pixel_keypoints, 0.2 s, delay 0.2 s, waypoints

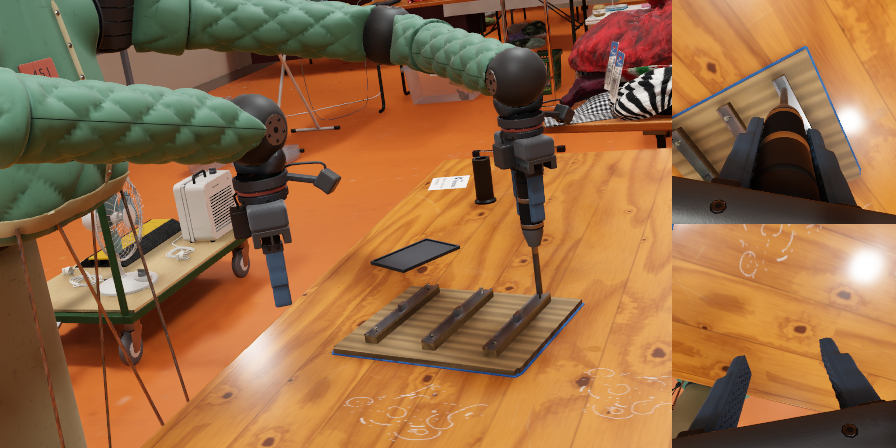R -71 82 1285, 15 95 28, 13 26 -96, 60. L 299 -21 1542, 16 94 30, 29 24 -93, 35. Camera 635, -15 -95 -29

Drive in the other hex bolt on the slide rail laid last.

R429460500441579500447609500 L685371501699488504686478498
